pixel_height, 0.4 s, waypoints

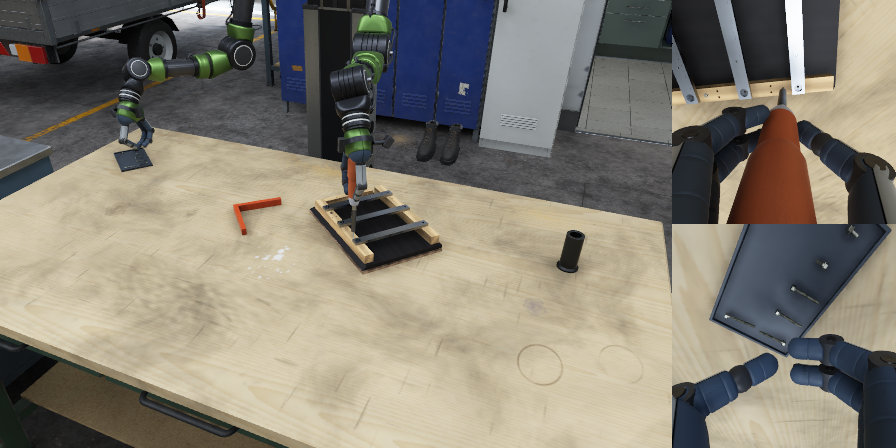R -620 712 1592, 12 99 -9, 42 3 90, 8, tips 0 -13 129, 12 12 131, -12 12 131. L 40 596 1092, -3 100 0, 25 0 -97, 19, tips 0 17 144, 12 -20 146, -12 -19 146. Base. Camera 764, 0 53 85, 100 0 0

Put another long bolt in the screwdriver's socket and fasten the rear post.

R139147052500500500501t500500500i500499500m500500500 L354194159500500500485t500478489i500517494m500518493 B500500500
